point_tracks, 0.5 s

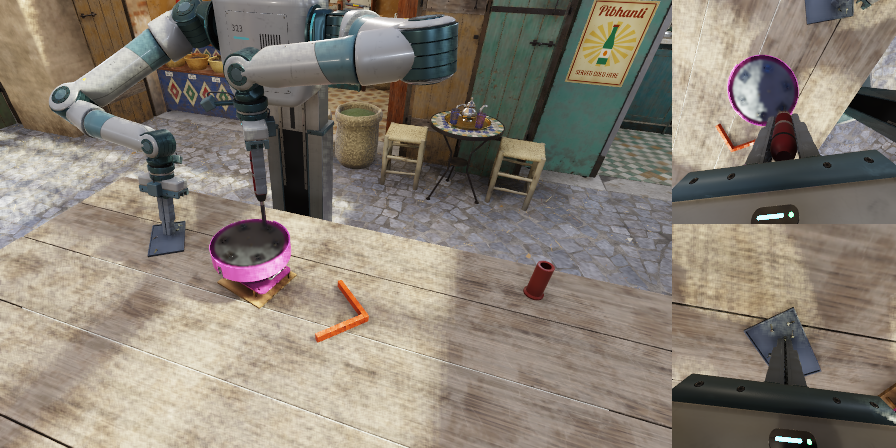R -498 18 1115, -8 90 42, 95 19 -23, 2. L -177 -93 880, -2 80 60, -27 -58 77, 30. Base. Camera 698, 2 -81 -59
0: (163.3, 191.2, 1.064)
1: (164.9, 228.3, 1.117)
2: (171.2, 229.7, 1.112)
10: (253.9, 135.6, 0.808)
11: (258.4, 178.3, 0.899)
12: (260.8, 188.9, 0.861)
base: (0.000, 0.000, 0.000)

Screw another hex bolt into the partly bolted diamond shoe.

0: (163.2, 191.1, 1.064)
1: (165.1, 228.3, 1.117)
2: (170.8, 229.6, 1.112)
10: (253.7, 136.3, 0.808)
11: (258.5, 179.9, 0.896)
12: (260.4, 188.4, 0.865)
